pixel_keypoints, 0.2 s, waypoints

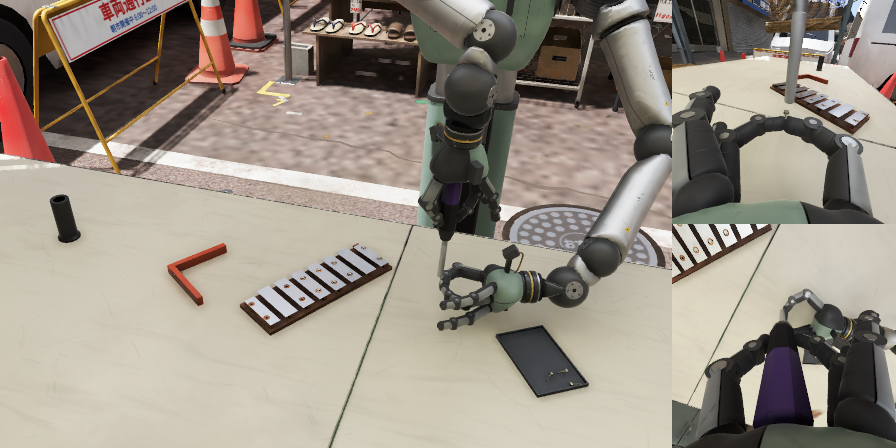R 193 -13 1067, -2 80 61, 92 -21 31, 21, tips 0 -22 144, 23 87 142, 0 17 145, -23 78 145. L 190 115 1149, -100 0 -2, -1 -56 83, 0, tips 0 8 129, 23 -77 145, 0 -5 131, -23 -78 145. Base. Camera 808, 1 -83 -56

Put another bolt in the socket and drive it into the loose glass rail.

R622398500605491502618486498t500524489i500502498m500467482r500500500 L667592500t500498498i500499500m500505497r500500500 B500500500
